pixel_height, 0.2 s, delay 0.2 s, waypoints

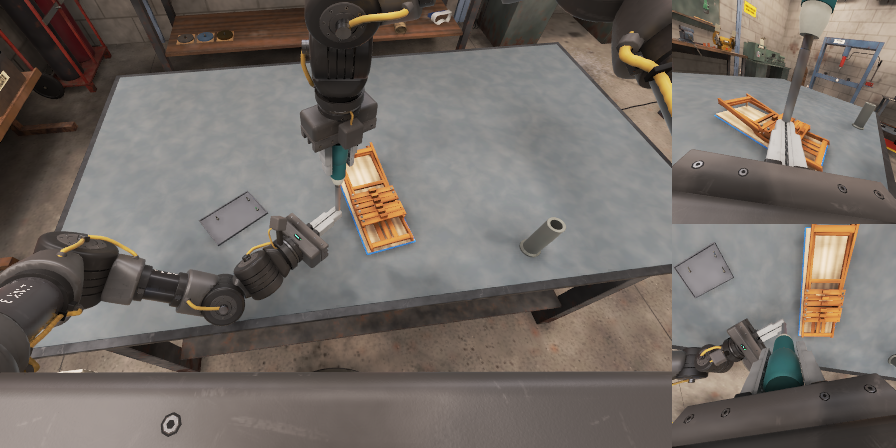R 4 421 392, -1 100 1, 86 0 51, 35. L -3 578 386, 70 4 71, 71 0 -71, 1. Base. Head 0 58. Camera 683, 0 85 53, 100 0 0

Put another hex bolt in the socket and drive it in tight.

R338163262500500500465 L334213106501500499499 B500500500 E498500
